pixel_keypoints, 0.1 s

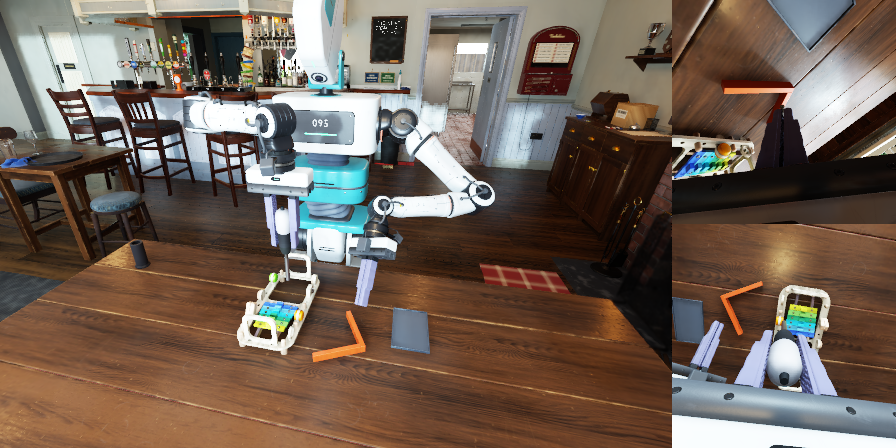R -114 36 718, 0 89 45, -98 -10 19, 34. L 66 199 825, -22 94 -25, 68 -4 -74, 2. Base. Camera 644, 1 -89 -45

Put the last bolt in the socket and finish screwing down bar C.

R445447500458524501439521499 L527544511519610501516610497
